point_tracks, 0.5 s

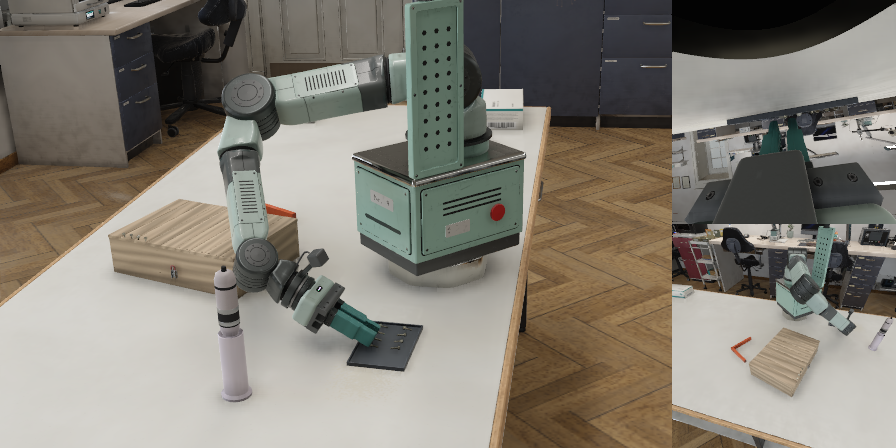R 55 181 1551, 86 50 -11, 32 -36 87, 13. Camera 772, -5 -93 -37
0: (306.1, 295.4, 1.564)
1: (364.9, 336.9, 1.537)
2: (370.8, 327.6, 1.566)

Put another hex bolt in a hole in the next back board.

0: (306.3, 299.3, 1.567)
1: (365.0, 340.8, 1.540)
2: (370.8, 331.5, 1.569)
